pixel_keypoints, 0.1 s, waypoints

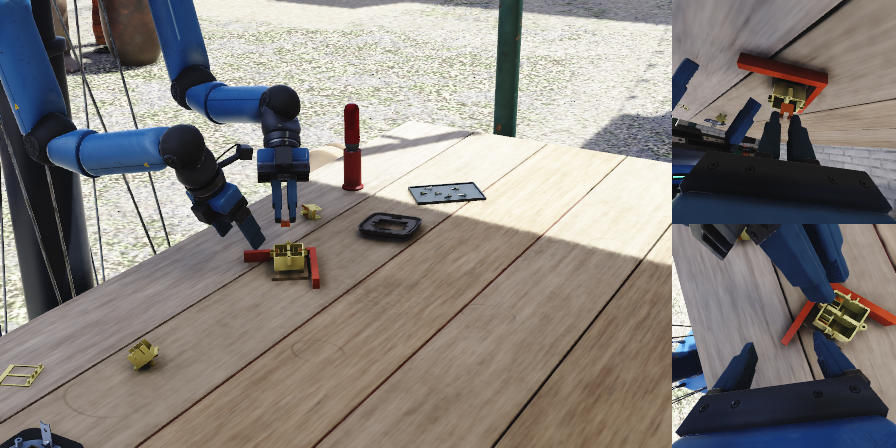R -173 17 1700, 36 65 67, 73 25 -63, 79. L -91 -17 1696, 6 93 -35, 100 -3 9, 15. Base. Camera 740, -2 -92 -39

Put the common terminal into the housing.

R375445500385502501423523499 L448407490456498488445498489 B500500500
